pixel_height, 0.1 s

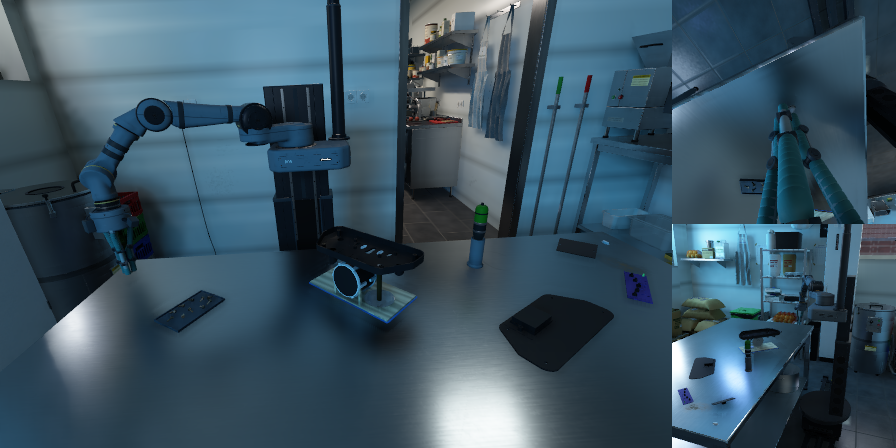R -678 477 887, 5 100 -8, -36 9 93, 12. Base. Camera 512, -2 37 93, 100 5 0

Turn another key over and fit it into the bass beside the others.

R127267041471509485497 B500500500
